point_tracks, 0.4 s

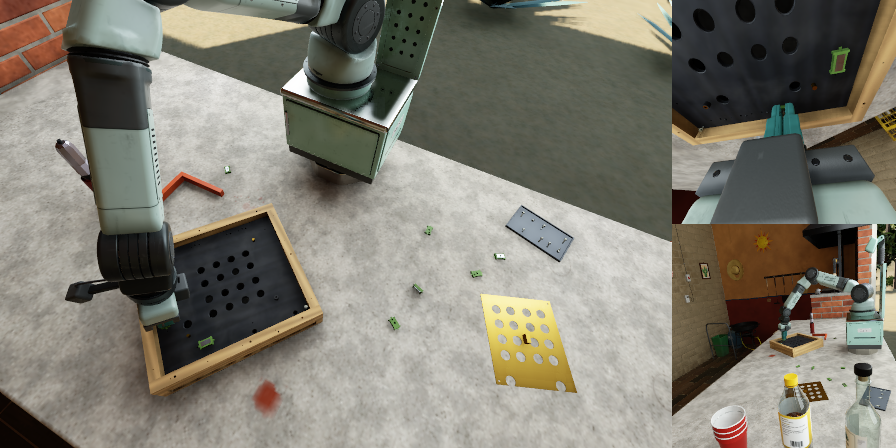R -312 170 554, -27 61 74, 45 77 -46, 6. Camera 644, 6 -54 -84
0: (152.5, 286.2, 0.465)
1: (162.7, 309.6, 0.560)
2: (165.3, 322.5, 0.548)

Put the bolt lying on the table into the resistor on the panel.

0: (165.2, 283.3, 0.474)
1: (165.2, 310.5, 0.561)
2: (167.3, 320.5, 0.552)
